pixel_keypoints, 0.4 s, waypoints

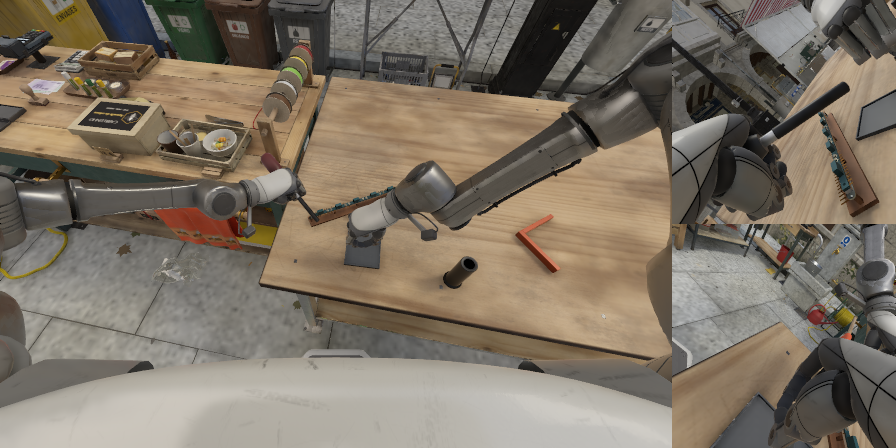R 69 52 682, 0 51 86, -100 6 -4, 0, tips 19 45 123, 20 57 124, 7 49 68, -11 47 60. L -102 -78 751, 30 12 95, -78 60 17, 0, tips 23 -67 114, 22 -45 68, 6 -43 69, -11 -40 63. Base. Head 0 58. Camera 681, 0 -53 -85

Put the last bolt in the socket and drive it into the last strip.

R534481497532518500525523493t501507497i501495498m500500500r500500500 L471446526485464523491457523t501496497i499499497m500492495r499492495 B500500500
